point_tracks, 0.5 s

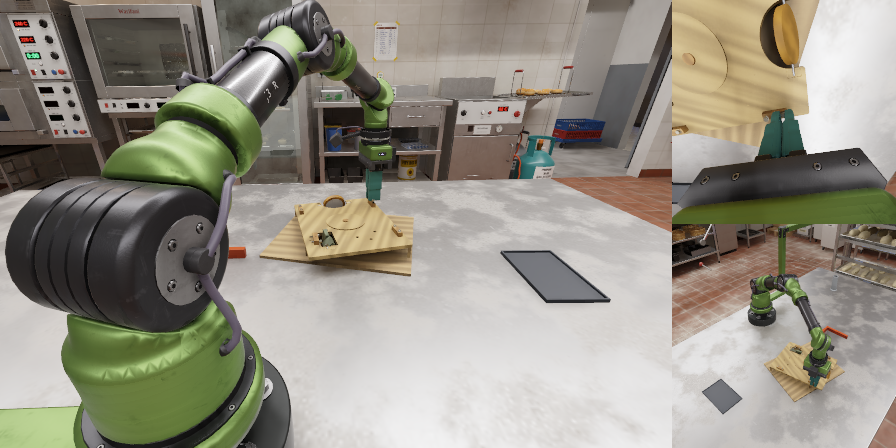R 90 -72 751, 2 90 43, -22 -41 88, 5. Camera 314, -1 -90 -43
0: (374.0, 142.9, 0.700)
1: (374.0, 195.1, 0.740)
2: (370.5, 191.6, 0.762)

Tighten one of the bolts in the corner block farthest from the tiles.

0: (373.7, 143.1, 0.698)
1: (371.3, 195.9, 0.735)
2: (372.5, 191.5, 0.763)
